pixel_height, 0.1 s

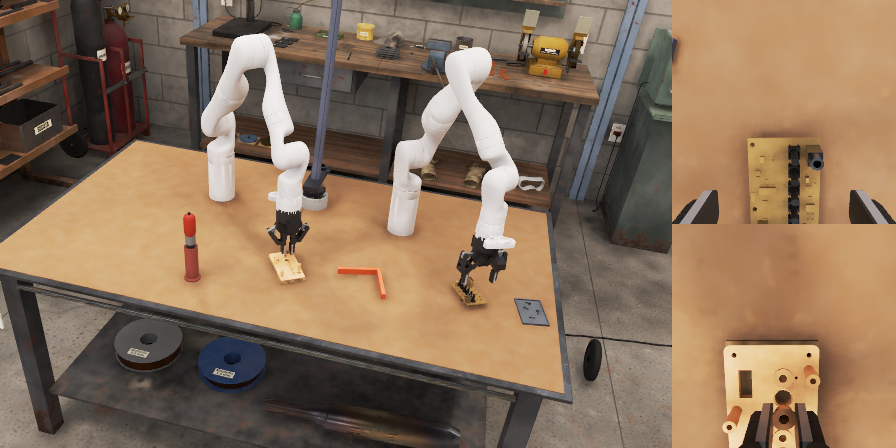R -68 1062 1585, 1 100 0, 94 -1 34, 14. L 492 1042 1451, -2 99 -10, -97 -5 -25, 83. Camera 1125, 4 52 85, 100 -8 0

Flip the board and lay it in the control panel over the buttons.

R286249051500500500493 L476285060499500500500
